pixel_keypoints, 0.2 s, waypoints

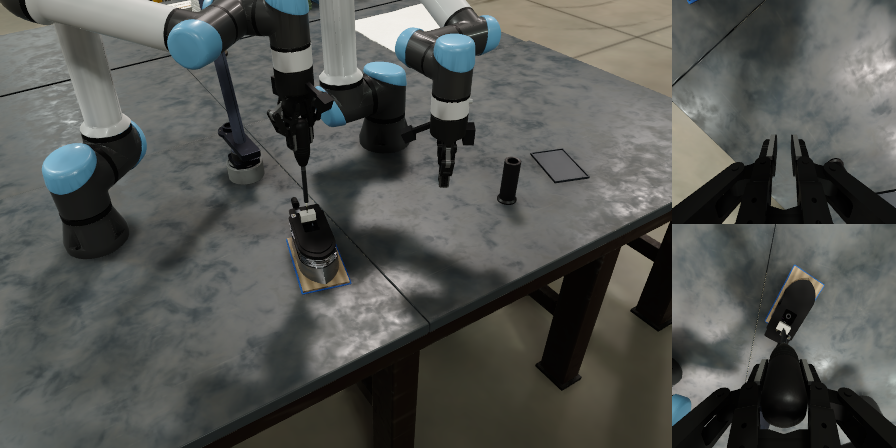R -74 -181 1167, 5 79 61, -72 45 -53, 35. L 235 -108 1238, 4 78 62, 9 -62 78, 16. Camera 865, -5 -78 -62

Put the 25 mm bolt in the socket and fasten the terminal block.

R458287503467366495460371511
